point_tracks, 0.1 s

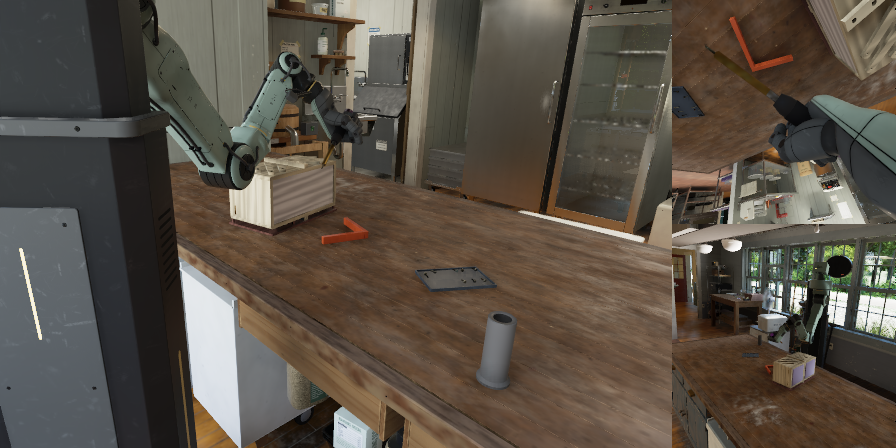R 84 -244 1168, 94 24 -25, 3 68 74, 0, tips 44 76 123, 27 49 78, 7 48 78, -13 45 71. Base. Camera 425, 2 -95 -32
0: (324.5, 121.3, 1.198)
1: (367.4, 126.4, 1.161)
2: (367.2, 132.7, 1.175)
3: (0.044, 0.076, 0.123)
4: (0.027, 0.049, 0.078)
5: (0.007, 0.048, 0.078)
6: (-0.013, 0.045, 0.071)
base: (0.000, 0.000, 0.000)

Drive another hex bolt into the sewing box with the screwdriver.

0: (314.1, 109.8, 1.203)
1: (355.5, 112.7, 1.157)
2: (356.3, 118.8, 1.173)
3: (0.043, 0.078, 0.122)
4: (0.028, 0.056, 0.070)
5: (0.006, 0.055, 0.071)
6: (-0.013, 0.053, 0.065)
